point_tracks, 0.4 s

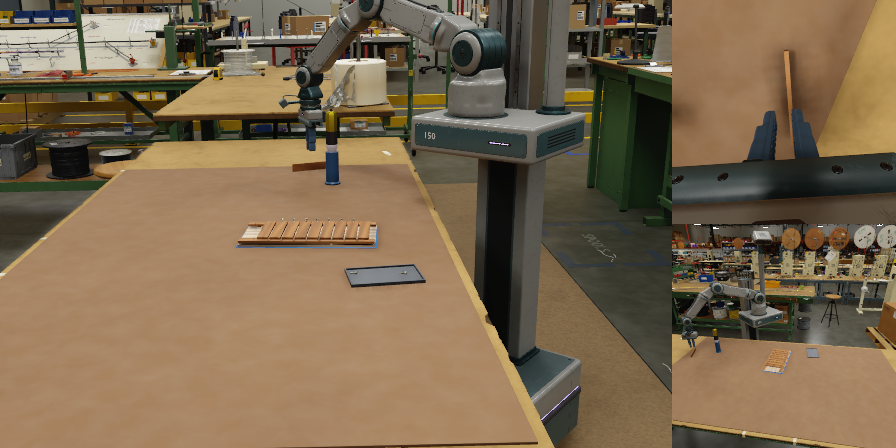R -80 -249 2497, 1 96 28, -34 -26 90, 15. Base. Camera 547, -2 -96 -28
0: (309.2, 108.3, 2.463)
1: (311.7, 146.5, 2.481)
2: (308.4, 144.6, 2.513)
base: (0.000, 0.000, 0.000)

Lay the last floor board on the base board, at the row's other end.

0: (309.9, 111.8, 2.475)
1: (312.4, 149.9, 2.493)
2: (309.1, 147.9, 2.525)
